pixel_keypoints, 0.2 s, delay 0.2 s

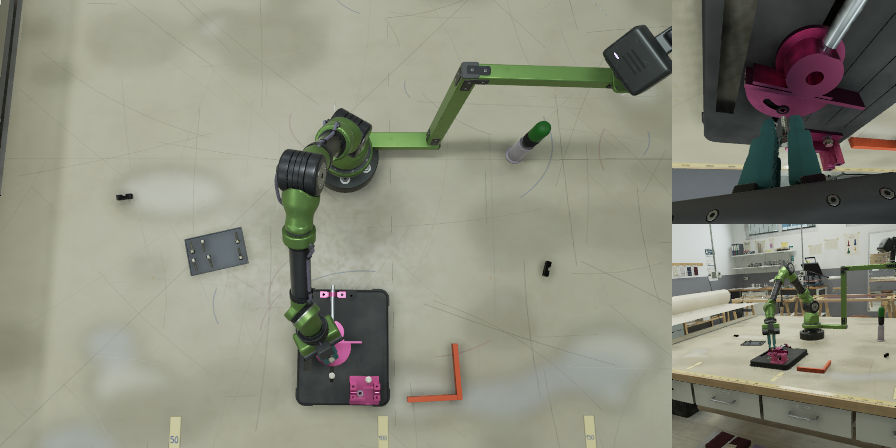R -16 306 1256, 24 58 78, 87 -48 10, 14. Camera 1364, 1 -18 -98

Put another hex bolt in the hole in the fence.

R478661502488697503495690501
